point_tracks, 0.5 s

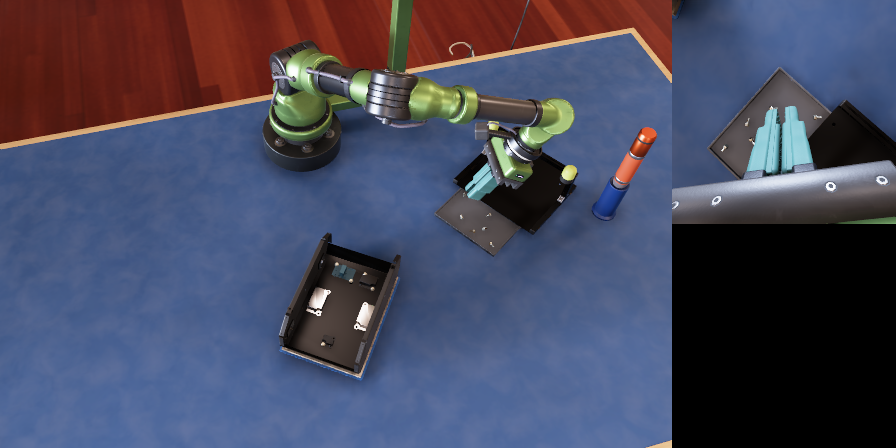R 274 -66 1285, -47 56 68, -15 -81 56, 6. Camera 1086, 0 -57 -82
0: (515.0, 150.8, 1.203)
1: (476.4, 194.7, 1.278)
2: (472.8, 184.3, 1.293)

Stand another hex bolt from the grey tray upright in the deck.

0: (526.5, 173.1, 1.233)
1: (469.6, 181.8, 1.311)
2: (473.9, 173.9, 1.323)
